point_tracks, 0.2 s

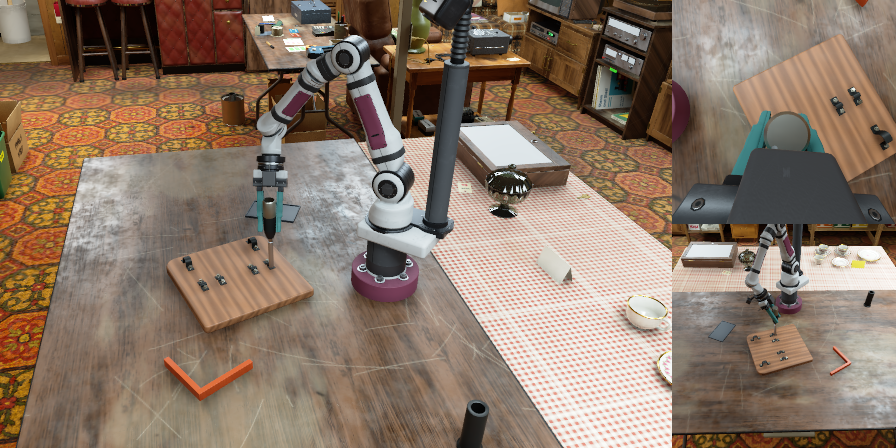R -162 8 1468, -3 100 4, -100 -3 0, 32. Camera 932, 3 -85 -52
0: (269.6, 176.8, 1.463)
1: (279.1, 226.4, 1.468)
2: (257.7, 225.8, 1.468)

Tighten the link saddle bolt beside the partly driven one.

0: (268.7, 170.8, 1.460)
1: (271.3, 220.4, 1.465)
2: (263.1, 220.1, 1.465)
